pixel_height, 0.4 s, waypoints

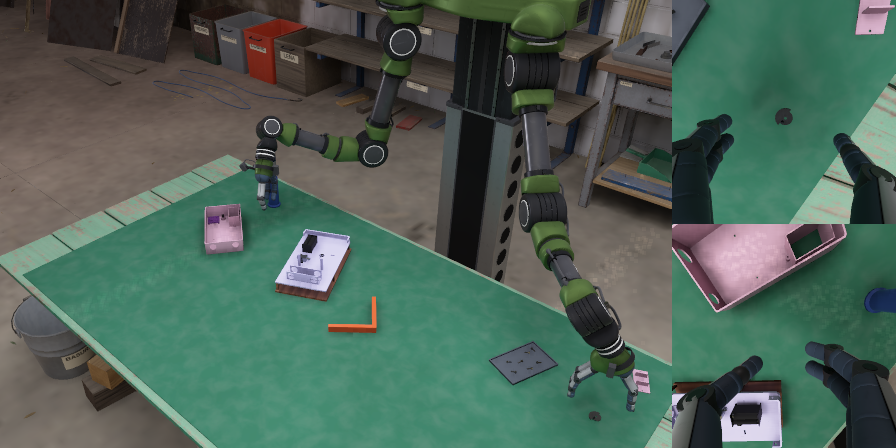R -239 1096 1812, 0 100 0, 22 0 97, 46, tips 0 -32 145, 12 31 146, -12 31 147. L 597 1162 1032, 0 100 0, 91 0 -40, 112, tips 0 65 147, 12 -64 148, -12 -63 148. Base. Camera 1231, -1 55 84, 100 1 0

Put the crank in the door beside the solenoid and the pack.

R266200135500500500501t500500500i500501500m500500500 L600395070500500500515t500510498i500490498m500489498 B500500500
